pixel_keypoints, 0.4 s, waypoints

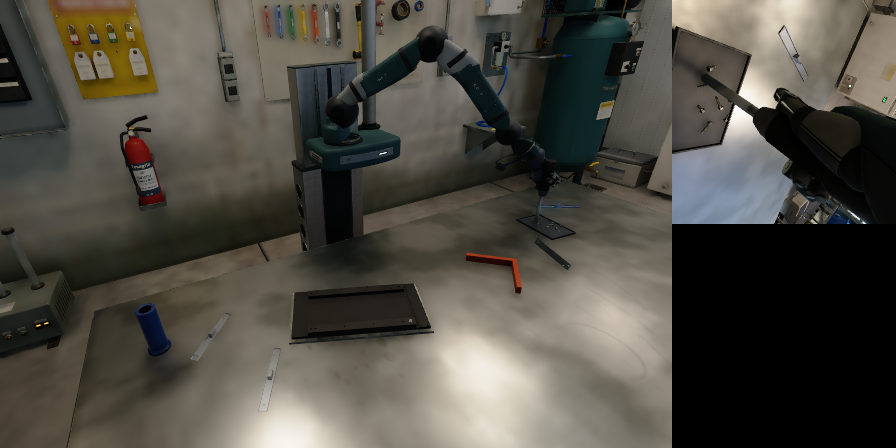R 691 -107 1110, 44 78 -45, 70 2 72, 0, tips 67 96 77, 22 35 76, 5 34 71. Base. Camera 600, -5 -88 -47

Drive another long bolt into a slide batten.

R699405499724445500726446500t497500502i500501492m500503490 B500500500
